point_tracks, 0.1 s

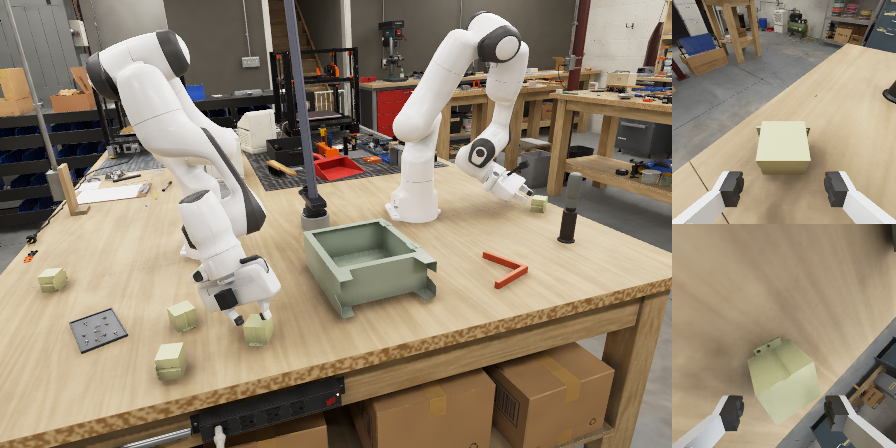R -182 199 956, 39 91 13, 80 -27 -53, 68. L 680 -101 1592, 77 56 -31, -55 33 -77, 68. Camera 582, -5 -93 -37
0: (226.4, 265.5, 0.941)
1: (236.1, 319.0, 0.980)
2: (264.9, 312.4, 0.933)
10: (495.8, 177.1, 1.629)
11: (522.7, 198.3, 1.559)
12: (528.1, 191.3, 1.626)

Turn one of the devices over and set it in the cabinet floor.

0: (228.4, 263.0, 0.942)
1: (232.0, 319.2, 0.971)
2: (267.6, 309.7, 0.940)
10: (495.8, 177.1, 1.630)
11: (522.7, 198.3, 1.558)
12: (528.2, 191.3, 1.626)
